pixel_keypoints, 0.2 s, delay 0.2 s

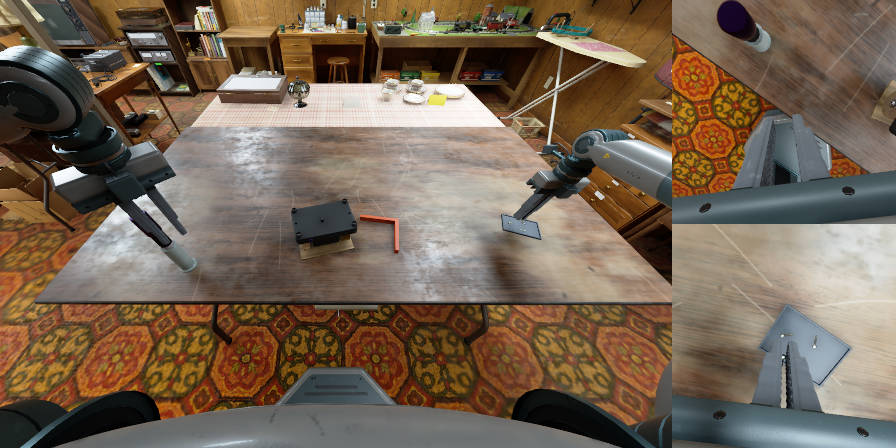R 610 -28 739, -7 62 78, 100 0 10, 6. L -331 17 449, 0 64 77, 71 -54 45, 22. Base. Head 0 50. Camera 1364, 0 -64 -77

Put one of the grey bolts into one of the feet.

R684437482651480478654479483 L294442500346502500324520500 B500500500 E500500
